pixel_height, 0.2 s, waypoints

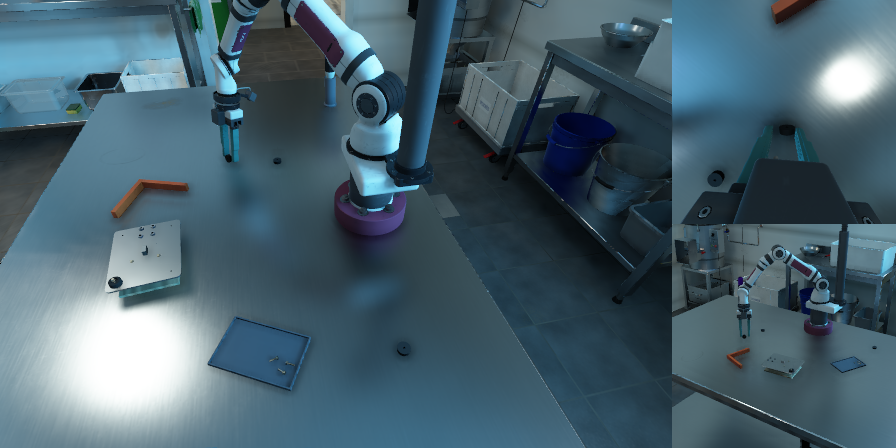R -298 566 896, -11 99 -12, -74 0 67, 32. Camera 588, 0 68 73, 100 0 0

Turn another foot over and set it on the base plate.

R230154021485500514500
